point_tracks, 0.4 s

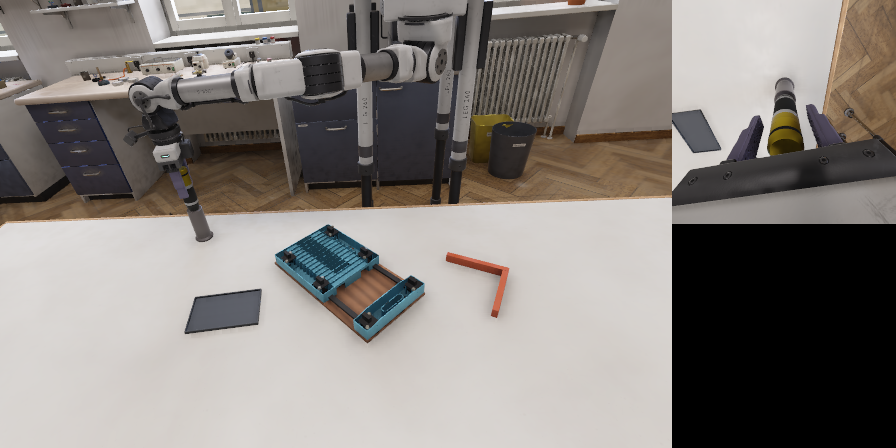R -375 -94 891, 9 81 58, -18 -56 81, 60. Base. Camera 573, -8 -81 -58
0: (167.0, 139.9, 0.821)
1: (181.7, 193.3, 0.859)
2: (186.7, 178.0, 0.923)
base: (0.000, 0.000, 0.000)

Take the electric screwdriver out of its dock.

0: (168.1, 143.1, 0.826)
1: (182.6, 196.0, 0.864)
2: (187.6, 180.6, 0.928)
